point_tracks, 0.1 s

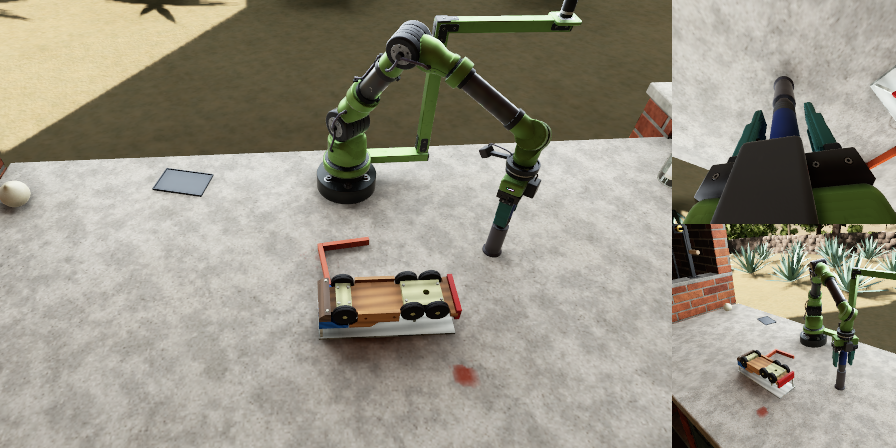R 398 -27 1135, 0 70 71, -57 59 -58, 56. Camera 1685, 1 -70 -71
0: (518.8, 172.1, 1.050)
1: (510.5, 202.6, 1.157)
2: (498.7, 221.1, 1.113)

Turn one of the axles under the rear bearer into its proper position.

0: (520.9, 166.3, 1.038)
1: (512.3, 197.7, 1.146)
2: (500.4, 216.2, 1.102)
